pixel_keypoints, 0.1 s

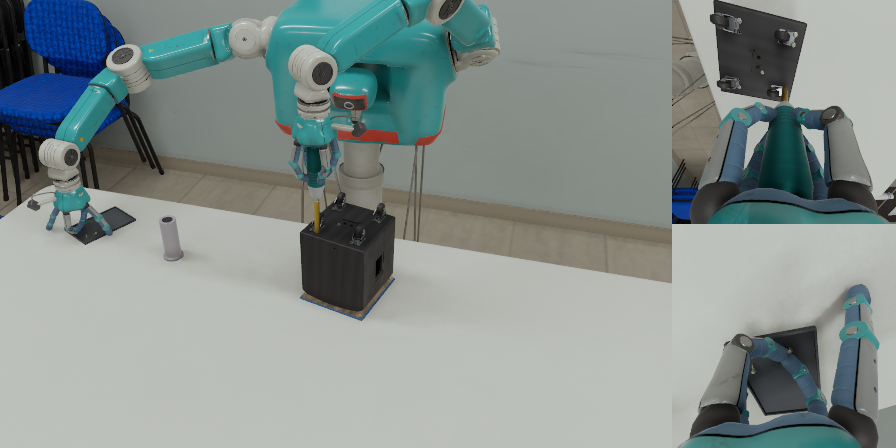R -648 16 1678, 1 84 55, 15 -54 83, 0, tips 0 -5 111, 82 0 119, 0 6 111, -79 0 120. L -39 -97 1290, 1 84 54, 45 48 -75, 26, tips 0 20 122, 20 0 122, 0 -20 122, -21 0 122. Base. Camera 1693, -1 -84 -55

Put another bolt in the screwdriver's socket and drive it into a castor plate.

R234447500243511500247505500t500506495i500500500m500489491r504500502 L477343502483433507476423498t501470480i458502463m502541466r540502467 B500500500
